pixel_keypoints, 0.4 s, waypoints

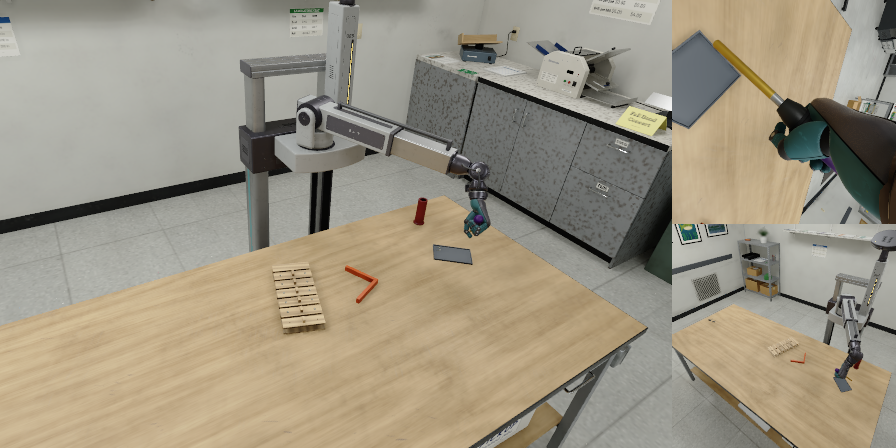R 457 43 1616, -65 76 4, 76 65 -5, 0, tips 35 64 102, 19 31 74, 5 29 74, -8 26 68, -20 28 66. Base. Camera 1815, 6 -83 -55

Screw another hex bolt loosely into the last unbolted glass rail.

R652482538631513512634519515t498502499i501500495m500500500r501500495l502501486 B500500500
